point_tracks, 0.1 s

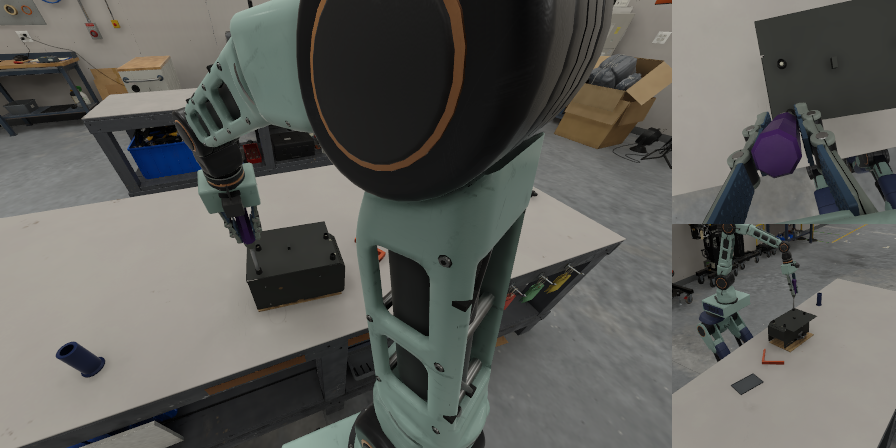R -209 20 591, -9 57 82, 95 -21 25, 28. Base. Camera 691, 0 -76 -65
0: (233.7, 198.4, 0.493)
1: (235.4, 233.9, 0.585)
2: (256.3, 229.5, 0.597)
base: (0.000, 0.000, 0.000)

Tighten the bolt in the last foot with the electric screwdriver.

0: (234.3, 201.0, 0.496)
1: (242.0, 234.7, 0.591)
2: (250.9, 232.8, 0.596)
